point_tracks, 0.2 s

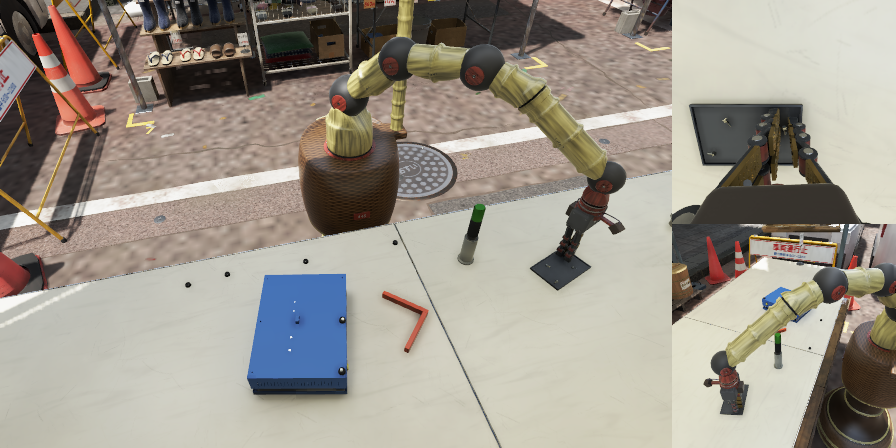R 686 83 1218, 4 72 70, 82 -42 38, 11. Base. Camera 961, -4 -71 -70
0: (581.6, 222.0, 1.134)
1: (563.2, 253.3, 1.212)
2: (569.4, 248.7, 1.224)
base: (0.000, 0.000, 0.000)

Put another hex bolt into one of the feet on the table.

0: (581.3, 222.1, 1.136)
1: (563.4, 253.0, 1.214)
2: (568.7, 249.1, 1.224)
